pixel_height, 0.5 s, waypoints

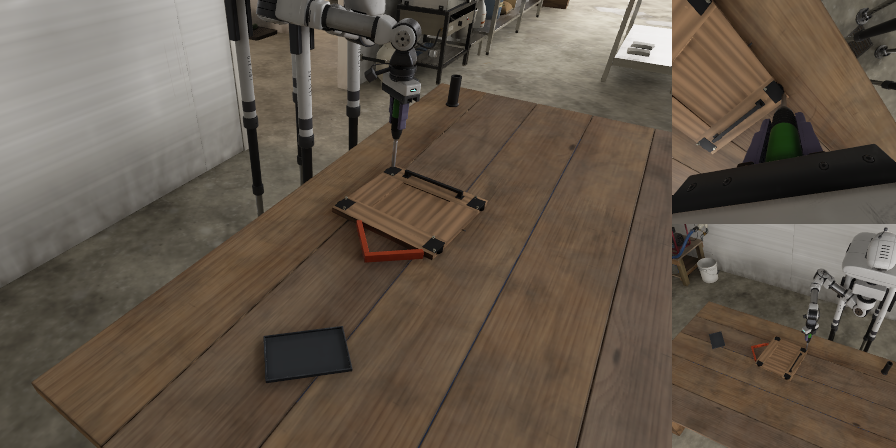R 168 517 1148, 0 100 0, -44 -1 90, 32. Base. Camera 672, 0 60 80, 100 0 0

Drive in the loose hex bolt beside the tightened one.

R396122152500500499468 B500500500
